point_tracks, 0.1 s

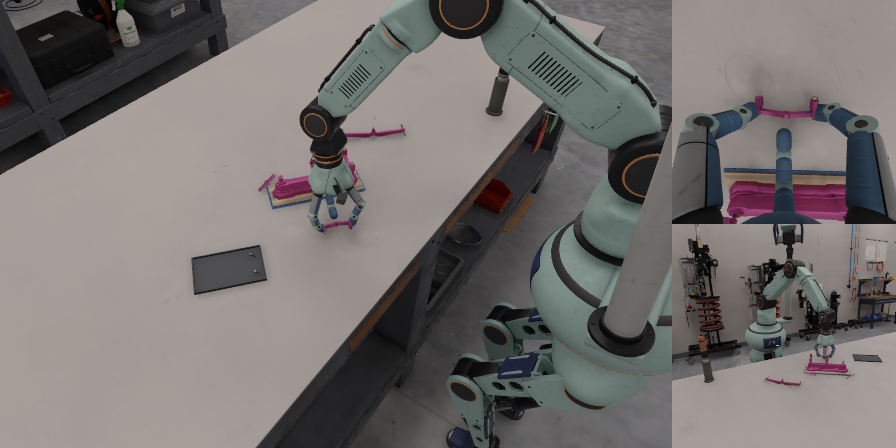R -2 -13 1128, 8 77 63, -96 -10 25, 42, tips 0 -39 146, 32 22 146, -8 5 140. Base. Camera 836, -1 -69 -73
0: (329.1, 172.2, 1.053)
1: (347.6, 218.5, 1.120)
2: (320.8, 215.8, 1.136)
3: (0.000, -0.039, 0.146)
4: (0.032, 0.022, 0.146)
5: (-0.008, 0.005, 0.140)
base: (0.000, 0.000, 0.000)

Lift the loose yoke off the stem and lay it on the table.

0: (329.3, 175.5, 1.059)
1: (344.4, 221.0, 1.129)
2: (323.9, 218.8, 1.141)
3: (-0.001, -0.022, 0.142)
4: (0.015, 0.001, 0.139)
